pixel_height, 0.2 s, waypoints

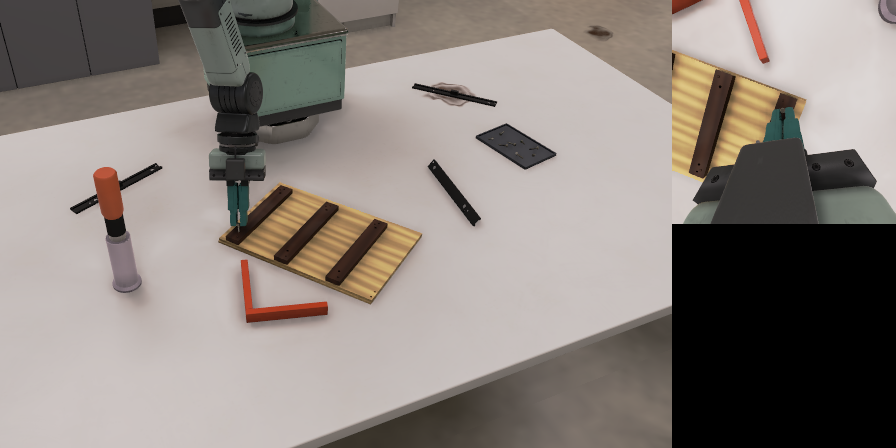R -155 844 1064, 1 91 -41, -100 0 -1, 6. Camera 884, 1 63 78, 100 -2 0

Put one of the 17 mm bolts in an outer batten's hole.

R238217039500500500494
